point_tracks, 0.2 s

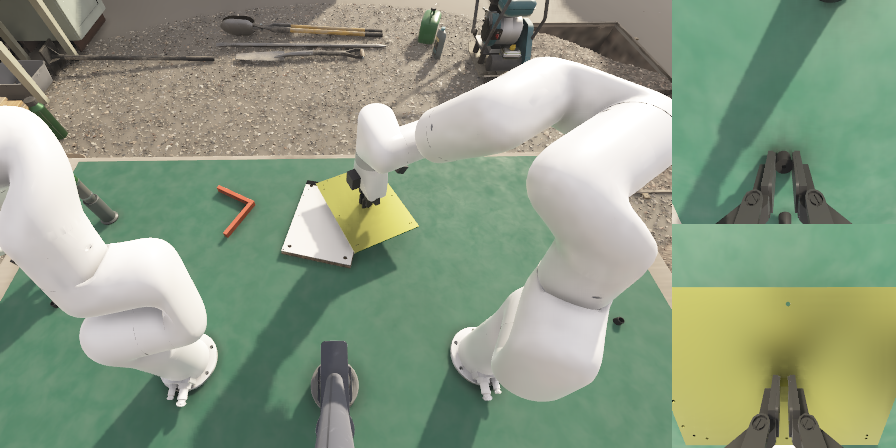R 82 -68 883, 0 55 84, 42 76 -50, 8. L -698 100 843, 0 55 84, 100 0 0, 17. Camera 795, 0 -55 -84
0: (369.2, 167.1, 0.783)
1: (363.0, 194.1, 0.890)
2: (367.8, 201.4, 0.876)
10: (27.9, 238.3, 0.742)
11: (71.6, 261.8, 0.843)
12: (57.4, 261.8, 0.843)

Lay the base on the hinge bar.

0: (357.8, 167.8, 0.777)
1: (354.0, 195.7, 0.883)
2: (356.3, 201.4, 0.872)
10: (27.8, 238.4, 0.742)
11: (68.4, 261.8, 0.843)
12: (60.7, 261.8, 0.843)
